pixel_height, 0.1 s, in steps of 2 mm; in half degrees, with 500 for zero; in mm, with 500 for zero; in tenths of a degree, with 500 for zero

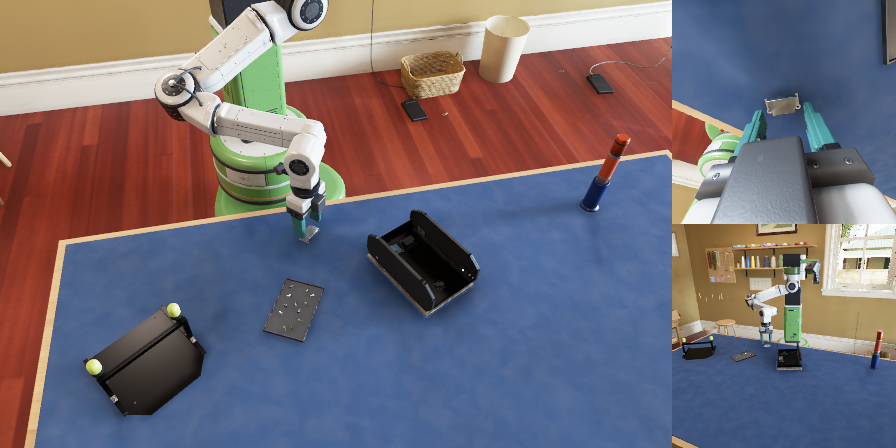R -71 1018 889, 0 100 0, -55 0 -83, 55. Base. Camera 1819, 0 75 66, 100 0 0

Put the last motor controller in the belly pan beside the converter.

R307224400
